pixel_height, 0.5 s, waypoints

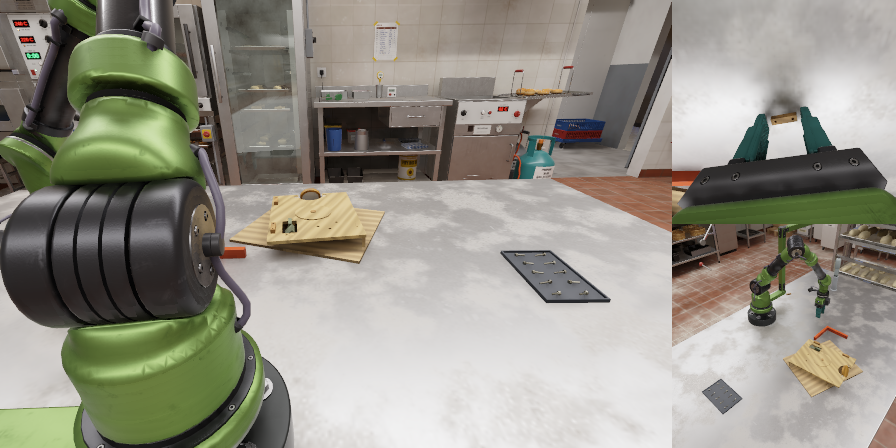R -391 301 407, 0 100 0, -98 0 -18, 46. Camera 314, -1 43 90, 100 1 0

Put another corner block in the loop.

R093288012500500500494
